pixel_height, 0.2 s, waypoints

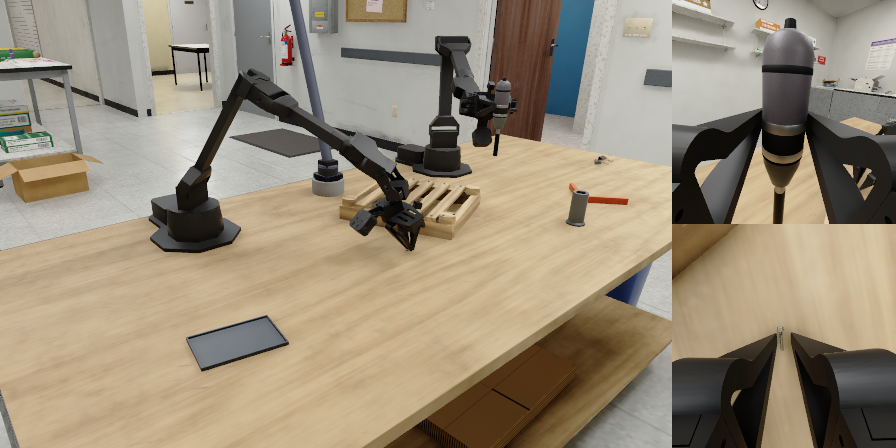R 168 499 1098, 30 94 16, 48 -1 -88, 13. L 414 213 1311, 9 -12 -99, -100 0 -9, 35. Camera 512, 0 37 93, 100 0 0

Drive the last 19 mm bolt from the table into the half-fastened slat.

R407241023499499504500 L500106300500500500490
